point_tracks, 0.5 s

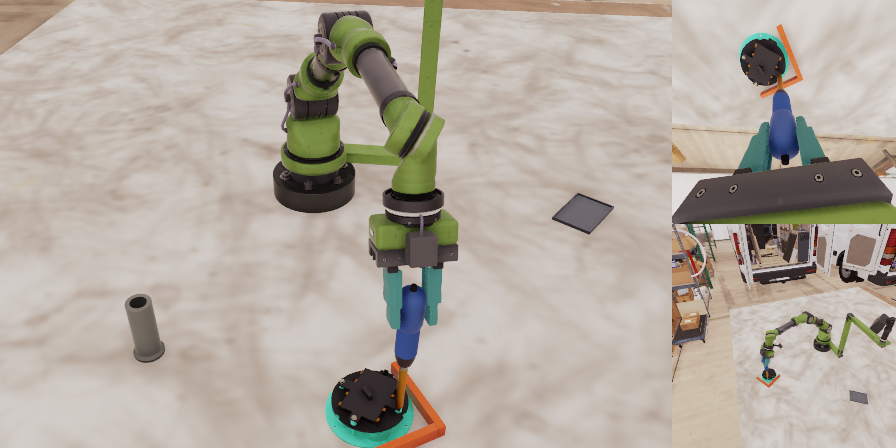R 91 108 825, 2 95 32, 99 -8 15, 35. Camera 787, 0 -81 -59
0: (412.0, 218.0, 0.787)
1: (388.7, 314.8, 0.821)
2: (432.7, 310.5, 0.829)

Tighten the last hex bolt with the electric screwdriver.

0: (373.0, 211.8, 0.800)
1: (381.6, 307.4, 0.832)
2: (397.6, 303.9, 0.833)
